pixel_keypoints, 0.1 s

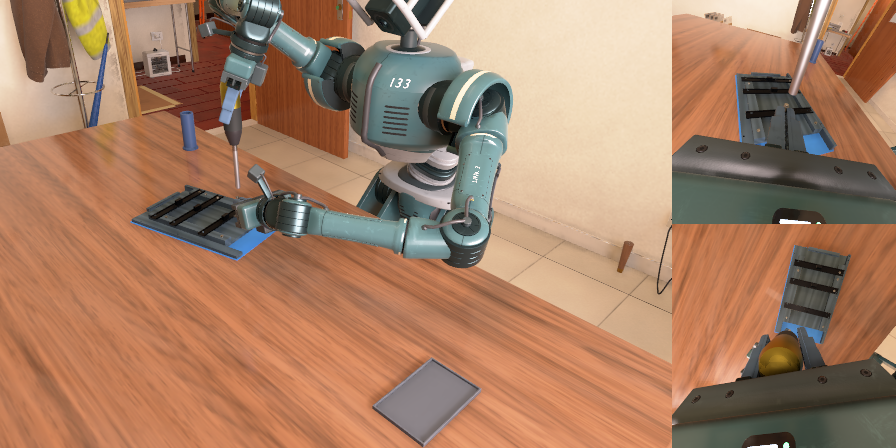R -210 -217 1066, -36 80 47, 5 -49 87, 37. L -202 -44 1154, -61 -15 78, 78 -30 55, 2. Base. Camera 647, 2 -87 -50

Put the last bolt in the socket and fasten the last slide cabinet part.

R409245500391334515393330485 L433486505407467500401469503 B500500500
